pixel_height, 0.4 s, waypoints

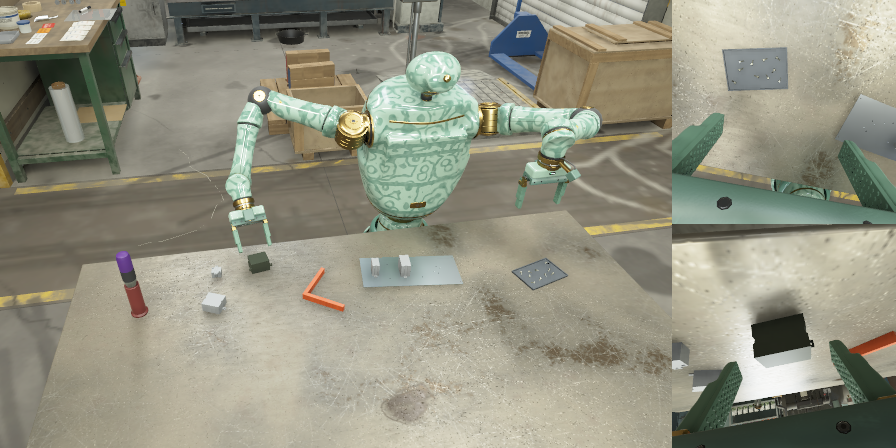R -251 1031 1276, 27 70 -65, 92 0 39, 84. L 588 811 1216, 0 100 0, -98 0 -20, 110. Base. Camera 1090, 1 59 80, 100 -1 0

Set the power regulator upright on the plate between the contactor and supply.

R257256031500501501500 L537200279 B500500500
